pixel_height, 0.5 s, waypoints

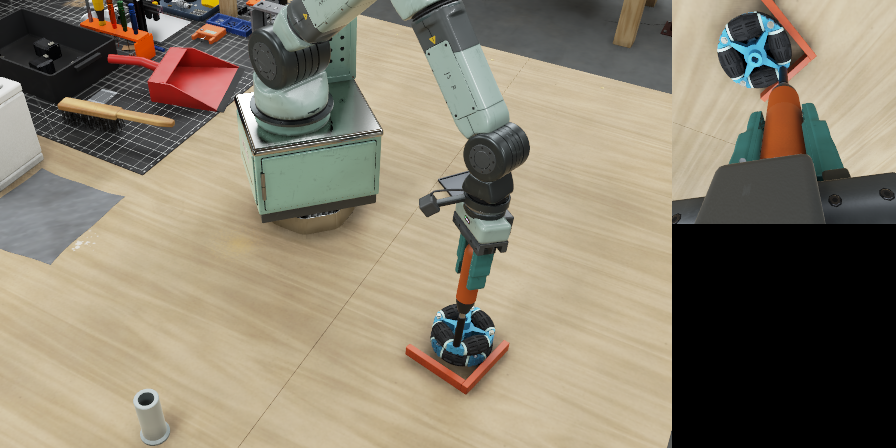R 216 872 864, -7 99 -13, 28 -10 -95, 33. Camera 1082, 0 66 75, 100 0 0

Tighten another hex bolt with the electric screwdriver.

R474264204481500509490
